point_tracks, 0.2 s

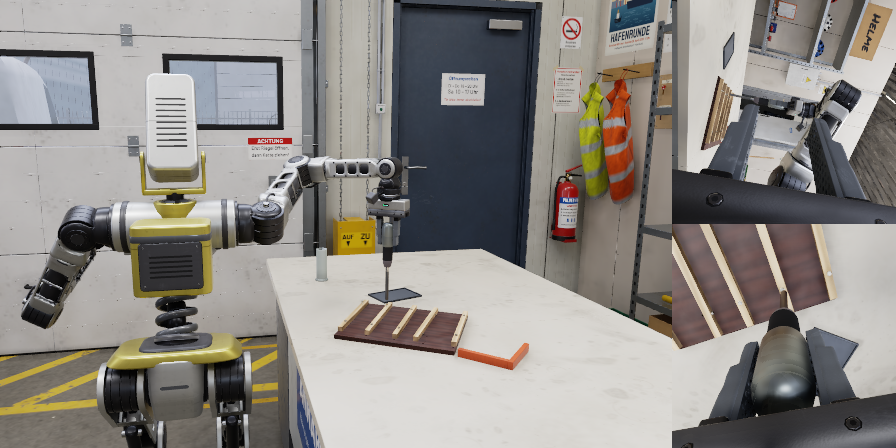R 150 48 1555, 0 98 18, -90 -8 43, 35. L -538 34 1691, 98 -3 19, 0 -98 -17, 40. Base. Camera 1301, 0 -98 -17
0: (387.9, 198.4, 1.534)
1: (396.1, 240.5, 1.543)
2: (378.1, 238.7, 1.567)
10: (123.1, 235.3, 1.668)
11: (162.9, 224.5, 1.686)
12: (164.0, 243.2, 1.696)
base: (0.000, 0.000, 0.000)

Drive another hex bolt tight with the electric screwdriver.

0: (387.7, 199.6, 1.531)
1: (394.3, 241.6, 1.543)
2: (379.6, 240.1, 1.562)
10: (123.0, 235.3, 1.668)
11: (162.9, 224.5, 1.686)
12: (163.9, 243.2, 1.696)
